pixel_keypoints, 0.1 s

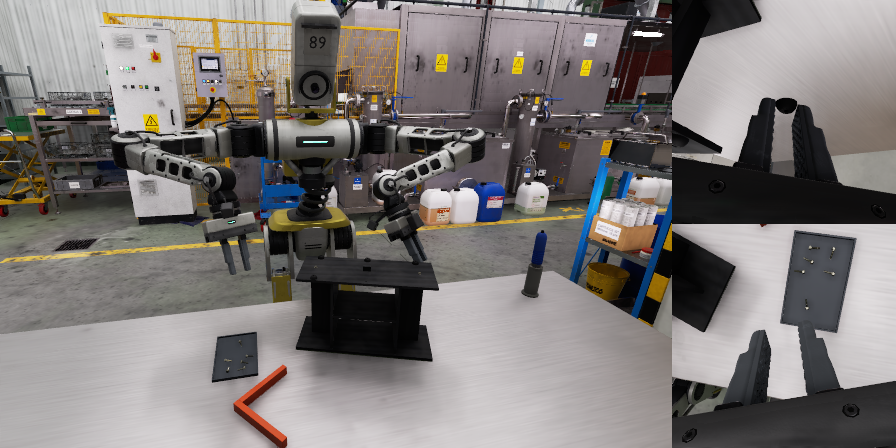R -225 101 827, 22 97 5, -82 21 -52, 24. L 222 91 937, 43 90 -4, 63 -26 73, 16. Base. Camera 570, 1 -94 -34

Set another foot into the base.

R382494494399567489379573494 L564471466585532457579537464 B500500500
